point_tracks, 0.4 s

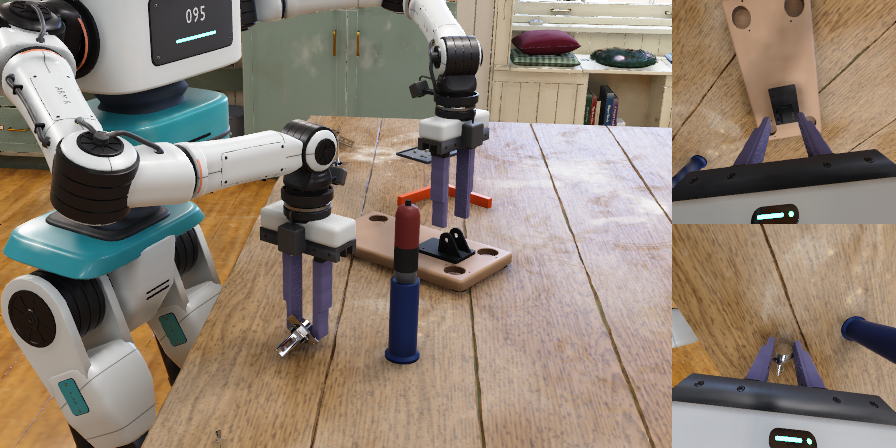R -40 140 1265, -1 93 37, 81 22 -54, 34. L 188 -15 1483, 0 94 34, 68 -25 69, 50. Base. Camera 619, 1 -93 -36
0: (306.3, 244.0, 1.221)
1: (291.3, 317.8, 1.280)
2: (322.0, 328.8, 1.251)
10: (453.0, 142.4, 1.443)
11: (462.5, 208.5, 1.508)
12: (436.9, 218.9, 1.459)
base: (0.000, 0.000, 0.000)

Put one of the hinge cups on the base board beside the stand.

0: (316.8, 214.1, 1.207)
1: (310.8, 289.9, 1.265)
2: (321.2, 295.5, 1.251)
10: (444.8, 107.3, 1.442)
11: (464.4, 182.1, 1.460)
12: (428.3, 183.4, 1.438)
